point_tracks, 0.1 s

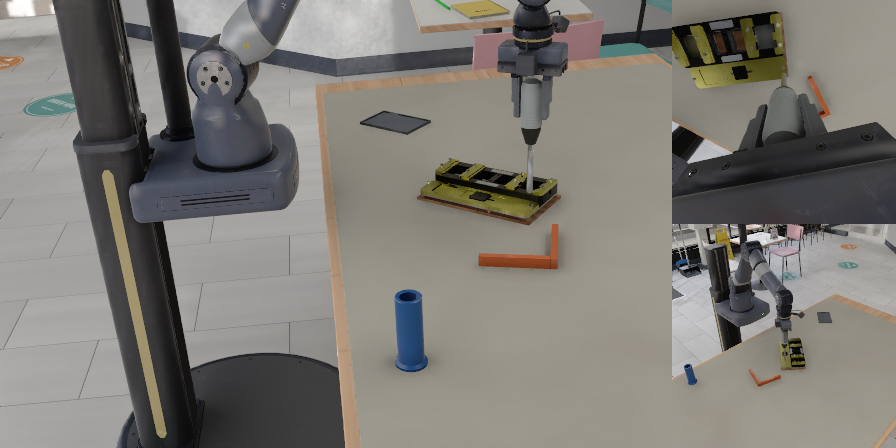R 346 -200 1575, 8 89 44, 88 14 -44, 38. Base. Camera 763, -8 -89 -44
0: (531.9, 43.2, 1.522)
1: (514.5, 108.5, 1.588)
2: (546.6, 111.4, 1.562)
base: (0.000, 0.000, 0.000)

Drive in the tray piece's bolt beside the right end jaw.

0: (534.8, 47.2, 1.537)
1: (527.7, 112.5, 1.595)
2: (538.7, 113.5, 1.586)
